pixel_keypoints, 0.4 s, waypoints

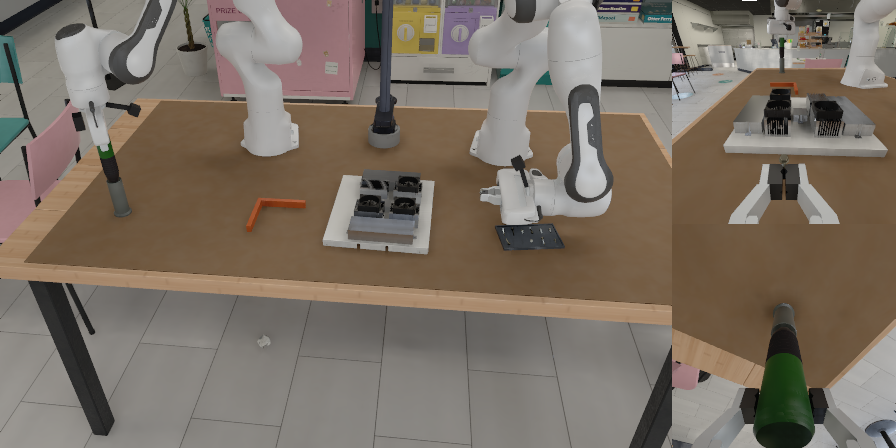R -588 -209 1548, 4 81 59, 38 53 -76, 37. L 367 -72 1506, -99 -5 13, 13 -58 80, 2. Camera 939, -3 -81 -59

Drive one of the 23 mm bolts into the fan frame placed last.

R255309500267369497269382502 L697458502647451504647461500
